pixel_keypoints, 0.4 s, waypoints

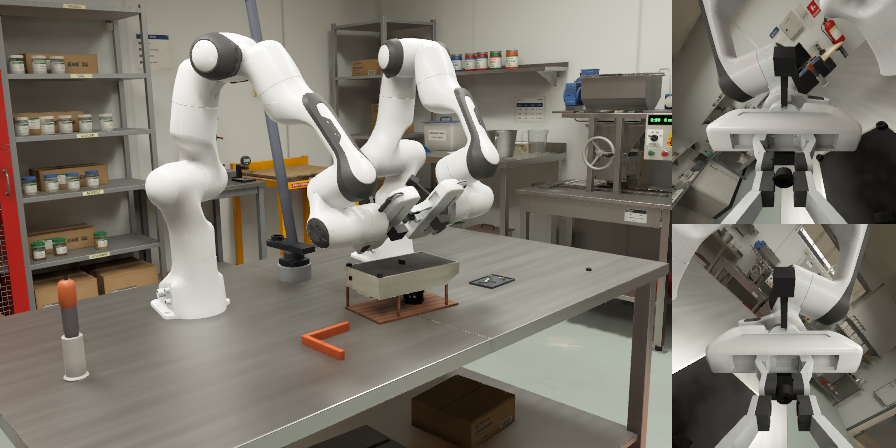R 173 -21 1615, 76 -15 64, 44 -61 -66, 21. L 193 -27 1633, -75 15 -64, -44 61 66, 15. Camera 1297, -3 -98 -19

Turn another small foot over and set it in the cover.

R535494502568488497573481506 L608473500574486497578479503
